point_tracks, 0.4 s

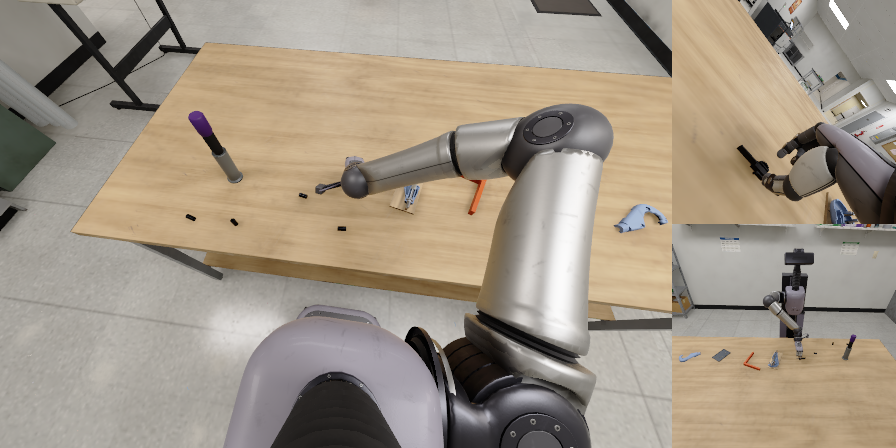R 42 -135 667, 1 27 96, 7 -96 27, 15, tips 13 20 104, 13 59 106, 5 37 62, -9 34 55. Base. Head 8 64. Camera 573, 0 -44 -90
0: (351.3, 155.0, 0.551)
1: (348.7, 182.9, 0.662)
2: (349.3, 172.2, 0.671)
3: (0.013, 0.020, 0.104)
4: (0.013, 0.059, 0.106)
5: (0.005, 0.037, 0.062)
6: (-0.009, 0.034, 0.055)
base: (0.000, 0.000, 0.000)
head: (0.138, 1.118)

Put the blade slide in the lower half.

0: (349.4, 157.6, 0.559)
1: (347.2, 185.5, 0.669)
2: (347.8, 174.9, 0.679)
